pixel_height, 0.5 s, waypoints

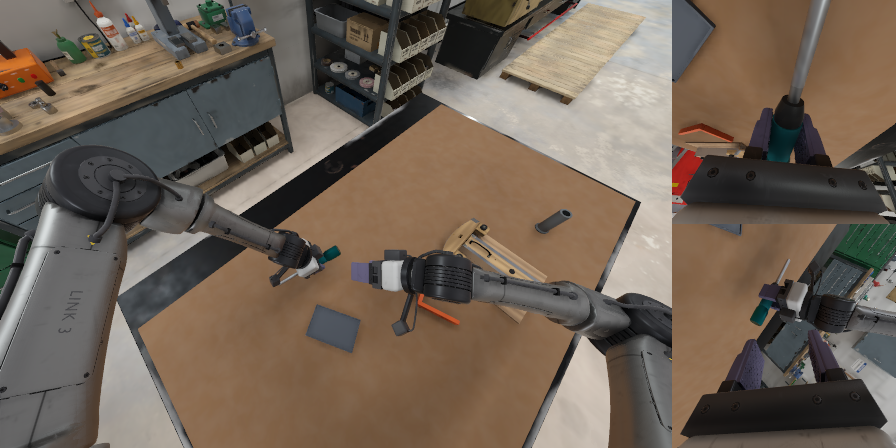R 68 493 164, -71 63 30, -70 -65 -30, 56. L -62 664 244, 32 94 15, -42 0 91, 29. Base. Head 0 60. Camera 765, 0 87 50, 100 0 0

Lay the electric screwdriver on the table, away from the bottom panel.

R365269273500500500500 L308262045481466525471 B500500500
